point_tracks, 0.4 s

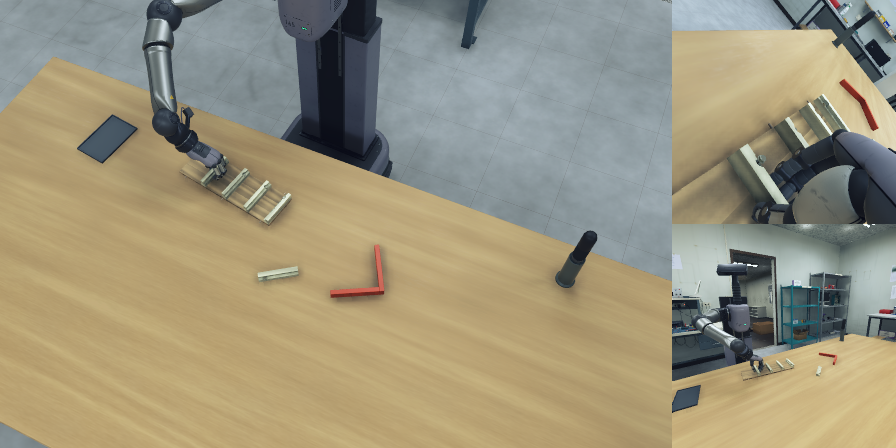R -327 -148 1904, 5 50 86, 91 32 -25, 13, tips 13 25 105, 17 52 107, 3 50 105, -11 48 102. Base. Camera 1552, -1 -53 -85
0: (205.6, 142.3, 1.801)
1: (209.7, 167.0, 1.908)
2: (220.4, 170.7, 1.900)
3: (0.013, 0.025, 0.105)
4: (0.017, 0.052, 0.107)
5: (0.003, 0.050, 0.105)
6: (-0.011, 0.048, 0.102)
base: (0.000, 0.000, 0.000)

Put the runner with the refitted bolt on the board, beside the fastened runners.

0: (205.6, 142.5, 1.801)
1: (206.5, 166.1, 1.911)
2: (223.6, 172.1, 1.898)
3: (0.012, 0.013, 0.104)
4: (0.017, 0.061, 0.106)
5: (0.003, 0.060, 0.105)
6: (-0.011, 0.060, 0.102)
